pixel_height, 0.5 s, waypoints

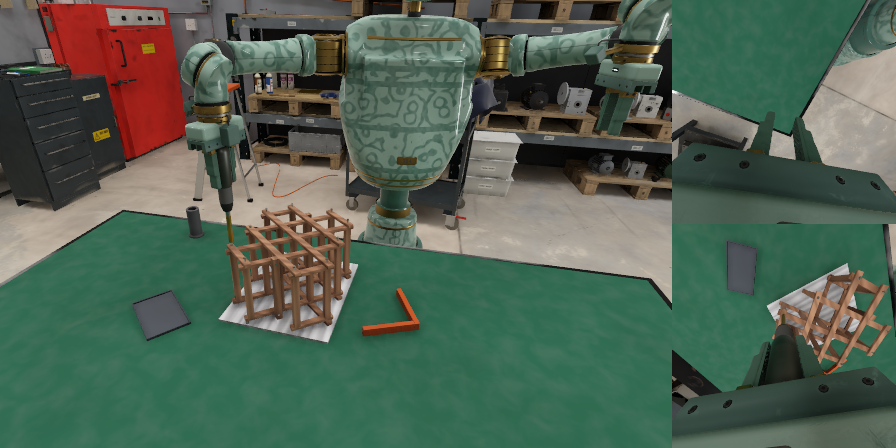R -227 295 749, 2 100 -1, 48 0 88, 34. L 555 182 784, 0 100 0, 3 0 100, 26. Base. Camera 628, 1 47 88, 100 -2 0

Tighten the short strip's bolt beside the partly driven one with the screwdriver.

R223178334500500500490 L608125446 B500500500
